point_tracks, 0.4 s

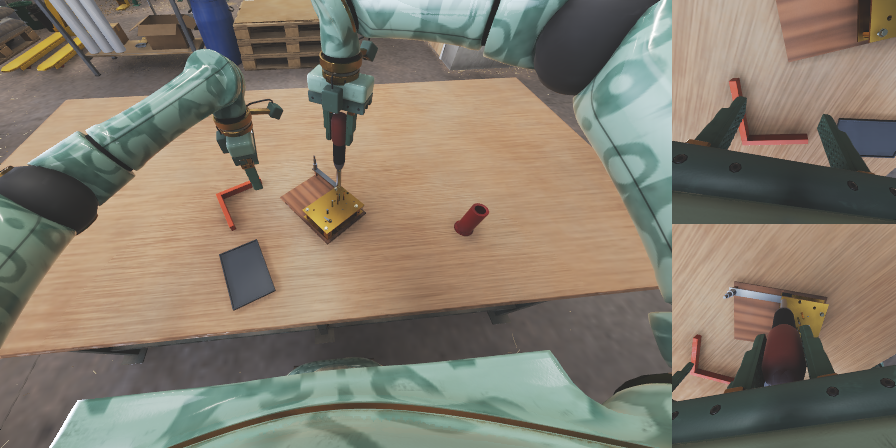R 8 -192 487, 0 54 84, 91 35 -22, 35. L -199 -128 553, 0 54 84, 29 80 -52, 80. Base. Camera 513, 0 -54 -84
0: (339.6, 74.2, 0.386)
1: (327.1, 131.5, 0.493)
2: (350.3, 138.2, 0.481)
10: (236.3, 127.1, 0.452)
11: (256.5, 185.5, 0.527)
12: (252.5, 157.7, 0.579)
base: (0.000, 0.000, 0.000)

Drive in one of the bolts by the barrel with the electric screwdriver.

0: (339.8, 78.2, 0.392)
1: (329.0, 134.7, 0.498)
2: (347.8, 140.3, 0.488)
10: (236.4, 127.1, 0.453)
11: (256.6, 185.4, 0.528)
12: (252.6, 157.7, 0.580)
